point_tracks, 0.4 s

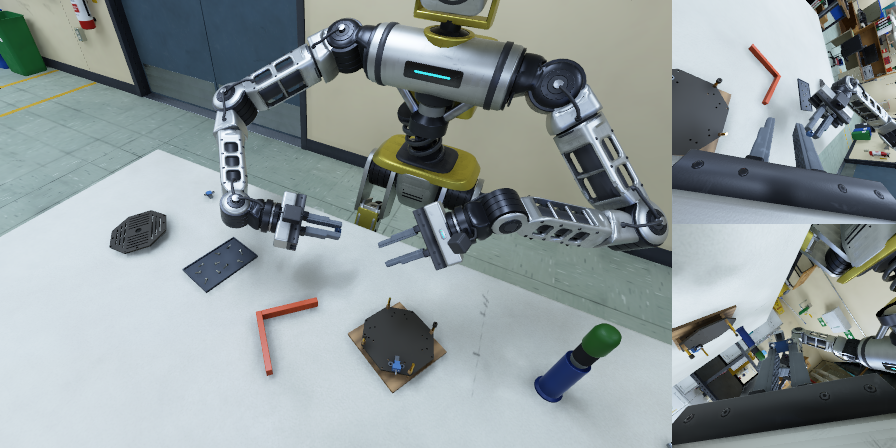R -2 13 743, 97 20 13, 13 -90 40, 14. L 99 54 658, -85 36 38, -35 -93 8, 27. Base. Camera 658, 4 -73 -68
0: (278.0, 217.5, 0.727)
1: (333.1, 236.6, 0.736)
2: (335.3, 221.8, 0.750)
10: (450.4, 229.3, 0.613)
11: (383.3, 240.0, 0.660)
12: (392.4, 263.3, 0.657)
base: (0.000, 0.000, 0.000)

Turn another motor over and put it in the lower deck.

0: (275.7, 236.5, 0.702)
1: (335.2, 237.6, 0.685)
2: (334.7, 227.3, 0.689)
10: (443.8, 215.1, 0.641)
11: (377.1, 215.8, 0.674)
12: (381.6, 239.7, 0.667)
